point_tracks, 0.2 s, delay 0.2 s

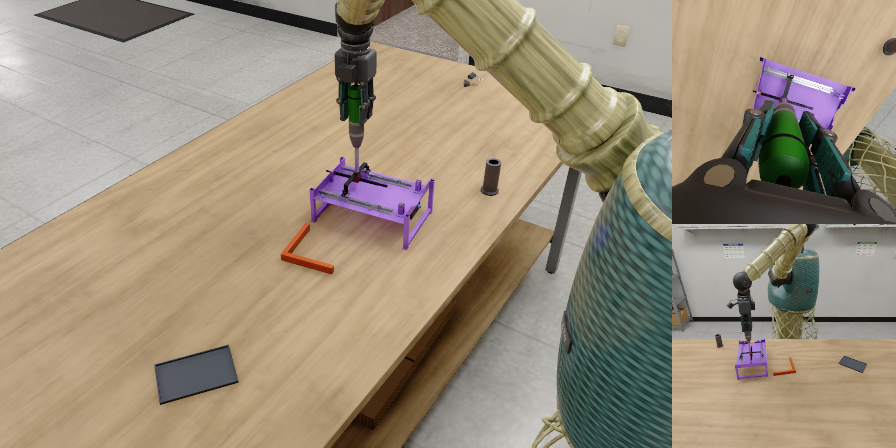R 47 -260 1425, 3 78 62, 89 27 -38, 35. Base. Camera 946, -3 -79 -61
0: (354.7, 61.5, 1.350)
1: (344.7, 108.2, 1.436)
2: (366.0, 112.9, 1.415)
base: (0.000, 0.000, 0.000)

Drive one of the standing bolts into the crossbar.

0: (354.9, 62.6, 1.353)
1: (346.6, 109.7, 1.436)
2: (364.3, 113.6, 1.419)
base: (0.000, 0.000, 0.001)
